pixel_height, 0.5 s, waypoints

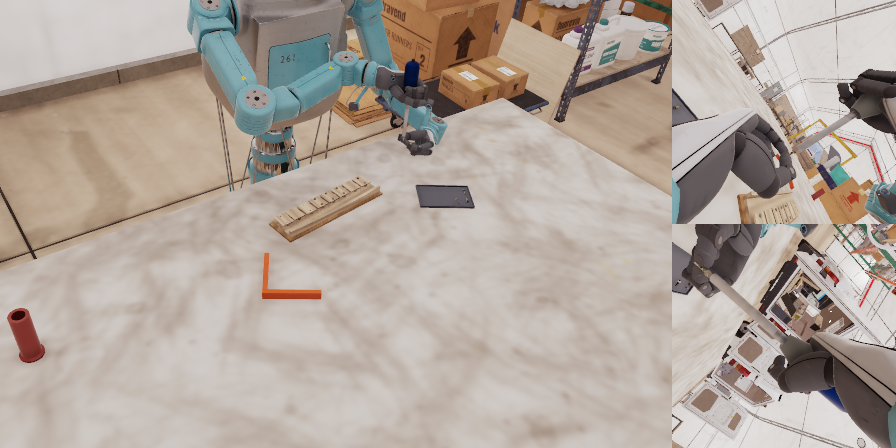R 262 769 1419, 53 2 -85, 85 -2 53, 0, tips 37 63 103, 20 34 73, 5 33 72. L 230 926 1466, -86 -24 -44, -46 2 89, 0, tips 18 -40 106, 19 -52 108, 6 -43 70. Base. Camera 1060, 4 64 77, 100 -6 0

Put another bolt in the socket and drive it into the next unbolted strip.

R423098291501500500500t498503499i502512483m501511485 L401140138t500500500i500502499m500500500
